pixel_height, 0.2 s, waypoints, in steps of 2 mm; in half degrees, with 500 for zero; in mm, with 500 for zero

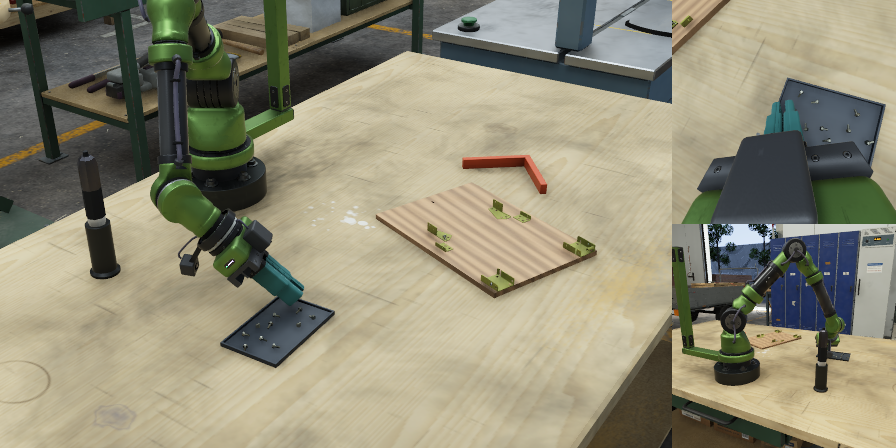R -79 713 1093, 71 70 -6, -8 0 -100, 6. Camera 1503, -1 48 88, 100 2 0

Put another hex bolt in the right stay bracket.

R305275405500498508494
